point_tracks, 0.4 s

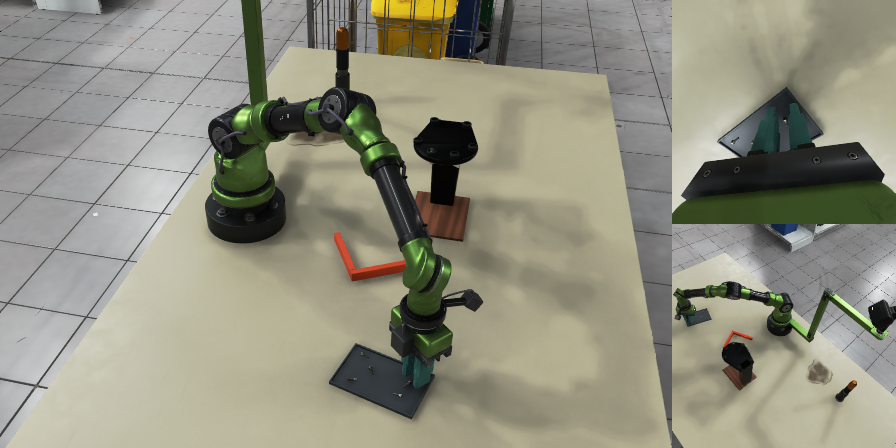R 131 242 1118, 0 79 61, 55 51 -66, 18. Camera 898, -1 -79 -61
0: (420.7, 320.1, 1.044)
1: (408.1, 364.5, 1.130)
2: (422.6, 379.7, 1.105)

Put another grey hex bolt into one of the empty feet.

0: (419.7, 323.1, 1.048)
1: (408.3, 368.2, 1.133)
2: (420.6, 381.1, 1.111)
